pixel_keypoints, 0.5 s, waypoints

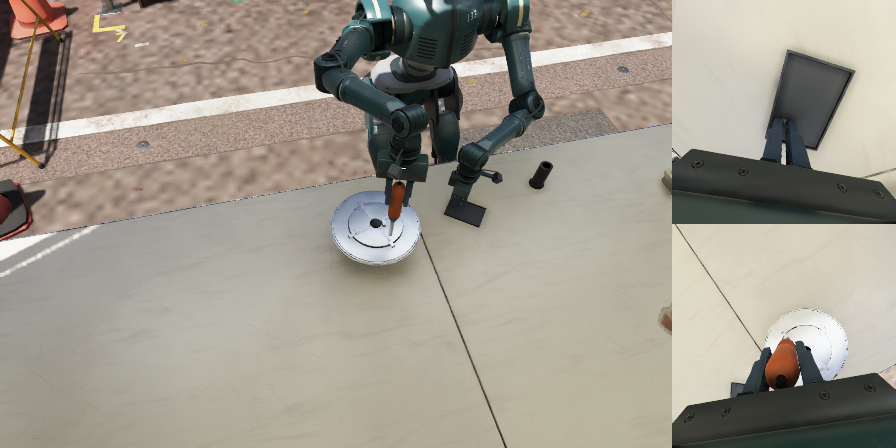R 145 -58 1086, -4 76 65, -99 -11 7, 32. L 382 -71 1428, 0 56 83, -41 76 -51, 7. Base. Camera 1914, 0 -56 -83

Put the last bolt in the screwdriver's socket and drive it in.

R566398500563462501556461498 L629428501619469502621462499 B500500500
